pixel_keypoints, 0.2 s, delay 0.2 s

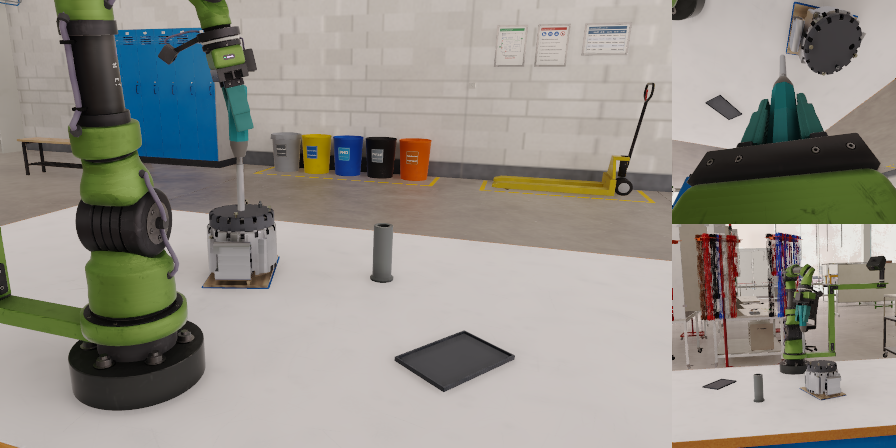R -163 -175 887, 20 92 33, -33 -25 91, 36. Camera 383, 1 -97 -26

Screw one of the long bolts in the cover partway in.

R363235484383345503382343467
